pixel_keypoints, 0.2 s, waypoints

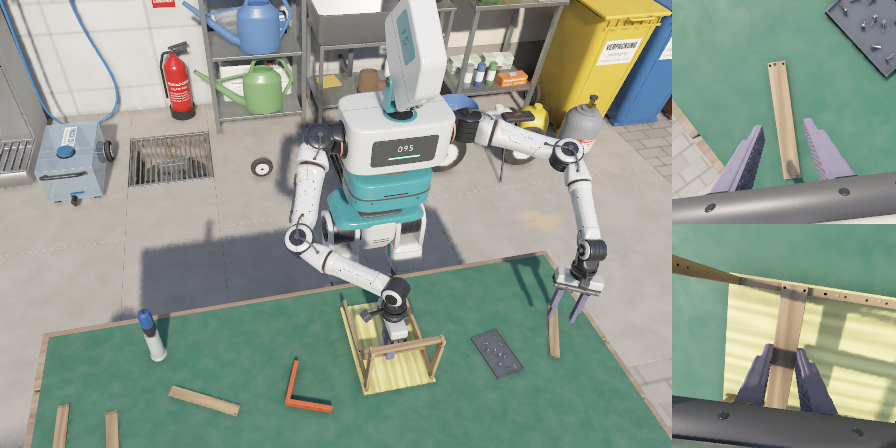R 153 370 1531, -2 75 66, -22 -65 73, 30. L 702 284 1620, -9 81 58, -97 -21 14, 54. Base. Camera 1395, 4 -70 -71

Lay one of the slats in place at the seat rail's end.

R554648500553698497548674502 L734592510 B500500500
